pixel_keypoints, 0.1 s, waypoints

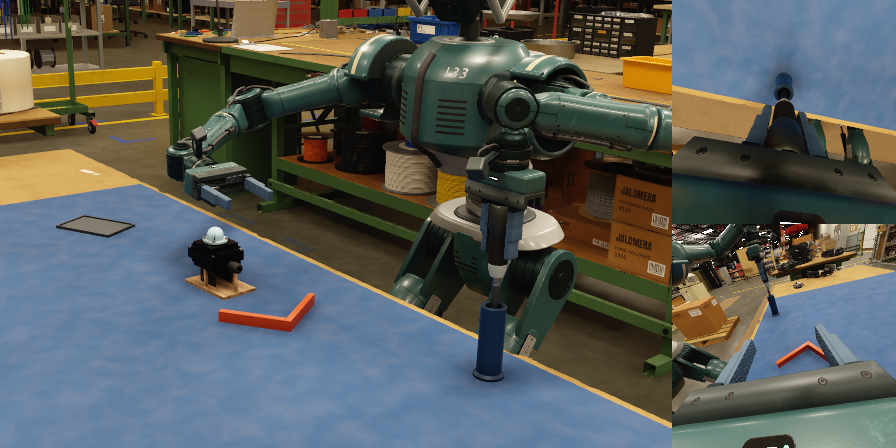R -162 -47 1603, 67 36 -65, -73 18 -66, 84. L 239 33 1296, -2 95 30, -62 -25 75, 34. Base. Camera 1377, 2 -95 -30

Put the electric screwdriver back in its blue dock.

R372429500 L666446508655561498664567517 B500500500
